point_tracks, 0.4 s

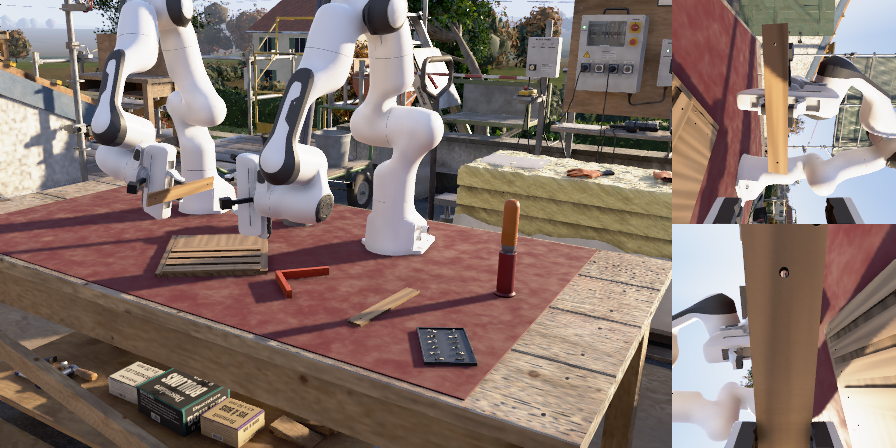R -405 -89 1735, 83 35 -44, -18 91 38, 33. L -261 -79 1670, -84 -15 52, 0 -96 -28, 55. Camera 1341, 1 -96 -28
0: (145.0, 173.5, 1.788)
1: (178.6, 178.6, 1.725)
2: (176.7, 197.8, 1.745)
10: (267.9, 197.5, 1.607)
11: (229.2, 176.1, 1.659)
12: (230.4, 205.7, 1.680)

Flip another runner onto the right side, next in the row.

0: (158.4, 181.4, 1.755)
1: (191.8, 184.4, 1.690)
2: (192.2, 192.2, 1.696)
10: (268.0, 197.5, 1.607)
11: (229.2, 176.1, 1.659)
12: (230.4, 205.7, 1.680)
